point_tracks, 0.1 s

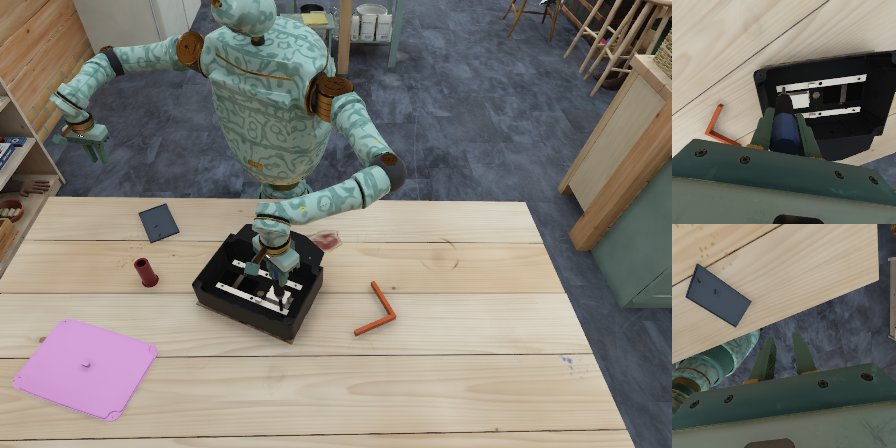R -743 -205 1297, -5 65 76, -99 -14 6, 24. L -143 129 1020, -5 66 75, -73 -54 42, 27. Base. Camera 1083, 4 -65 -76
0: (82.3, 126.1, 1.207)
1: (104.9, 158.7, 1.296)
2: (91.5, 156.9, 1.299)
10: (274.4, 245.3, 0.930)
11: (270.7, 269.9, 1.030)
12: (283.5, 281.2, 1.010)
base: (0.000, 0.000, 0.000)

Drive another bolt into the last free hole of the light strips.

0: (82.3, 126.3, 1.206)
1: (104.9, 158.8, 1.296)
2: (91.5, 157.0, 1.298)
10: (274.7, 246.5, 0.933)
11: (274.6, 273.9, 1.027)
12: (280.1, 278.8, 1.018)
